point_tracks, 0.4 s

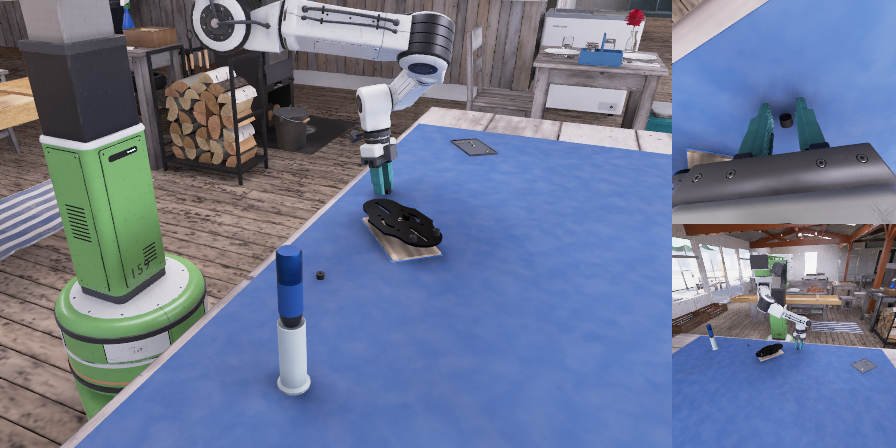R 124 -95 1372, 15 93 34, 63 -35 69, 30. Base. Camera 557, 0 -89 -46
0: (376.9, 141.4, 1.332)
1: (376.9, 189.5, 1.355)
2: (387.7, 183.7, 1.389)
base: (0.000, 0.000, 0.000)

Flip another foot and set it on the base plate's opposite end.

0: (377.0, 141.6, 1.331)
1: (377.7, 189.3, 1.357)
2: (387.1, 184.1, 1.387)
